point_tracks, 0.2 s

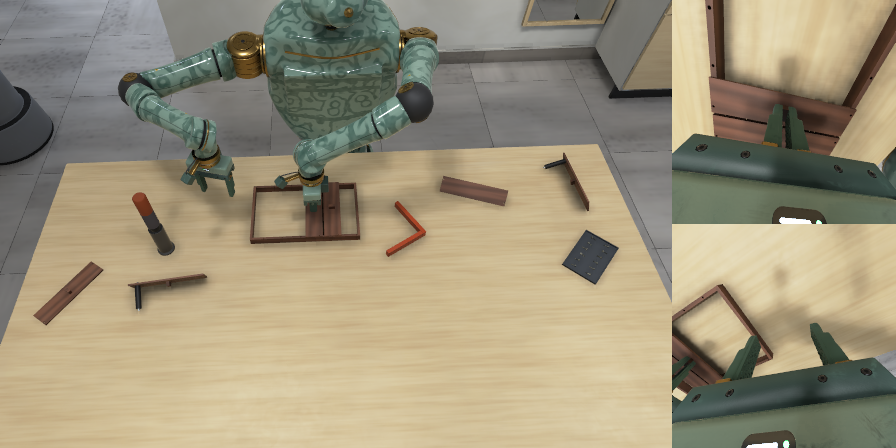R -326 -96 1381, 1 58 82, -97 -18 14, 70. L -65 -52 1444, 1 58 82, -4 -82 58, 7. Base. Camera 1190, -1 -58 -82
0: (207.3, 158.3, 1.283)
1: (232.2, 190.8, 1.374)
2: (201.5, 185.4, 1.387)
10: (310.5, 177.7, 1.346)
11: (312.4, 201.2, 1.452)
12: (312.5, 208.5, 1.436)
base: (0.000, 0.000, 0.000)

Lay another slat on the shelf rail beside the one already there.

0: (207.3, 158.4, 1.283)
1: (232.2, 190.9, 1.374)
2: (201.4, 185.4, 1.387)
10: (310.6, 177.9, 1.348)
11: (312.5, 199.3, 1.458)
12: (312.7, 210.7, 1.434)
